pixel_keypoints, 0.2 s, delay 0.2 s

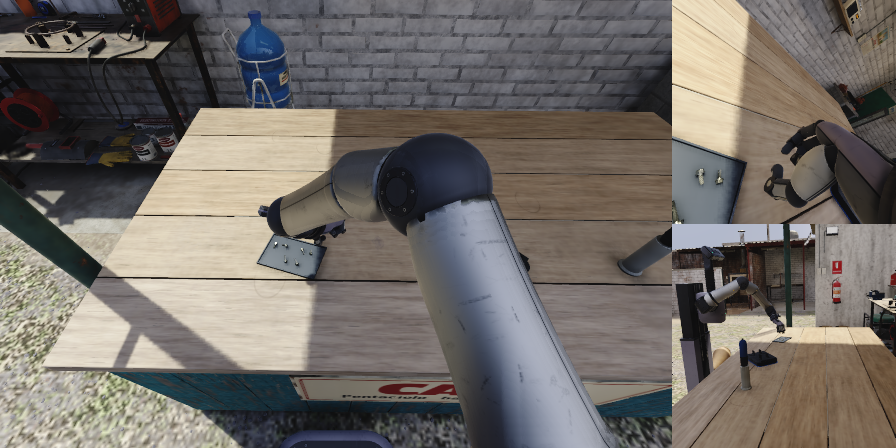R -17 29 677, 4 60 80, 67 -61 42, 9, tips 14 24 90, 15 55 92, 5 36 62, -8 34 56. Base. Head 0 50. Camera 605, 0 -64 -77

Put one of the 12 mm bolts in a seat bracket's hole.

R488466500486524498497510502t500500500i500500500m500500500r500500500 B500573502
